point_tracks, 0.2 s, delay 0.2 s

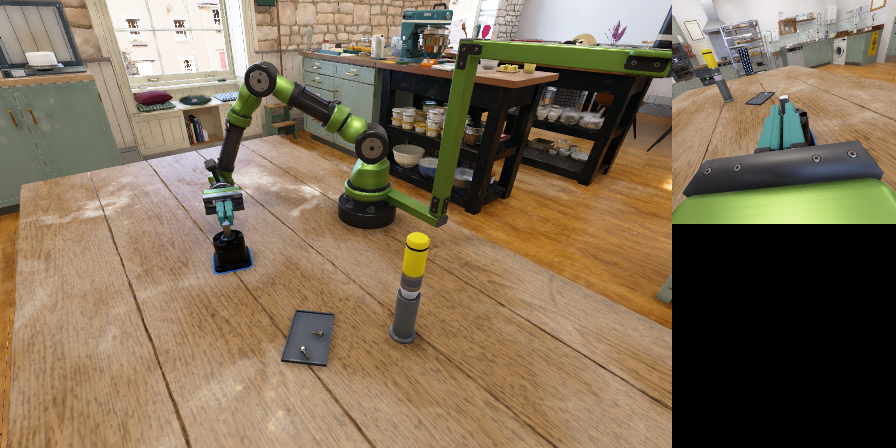R -257 -12 782, 32 50 -80, -95 16 -28, 7. Camera 494, 1 -85 -52
0: (222.3, 195.5, 0.878)
1: (231.0, 216.8, 0.786)
2: (219.0, 218.6, 0.778)

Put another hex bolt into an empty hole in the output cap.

0: (222.3, 197.2, 0.880)
1: (229.4, 219.0, 0.787)
2: (220.5, 220.3, 0.781)
